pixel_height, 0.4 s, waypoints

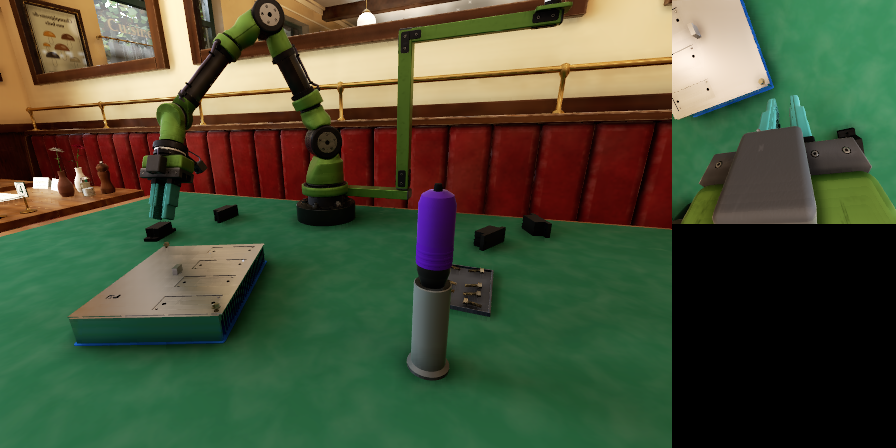R -377 185 676, -8 89 -45, -98 0 19, 19. Camera 283, -1 31 95, 100 4 0

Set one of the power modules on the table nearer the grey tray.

R156202101519529493538
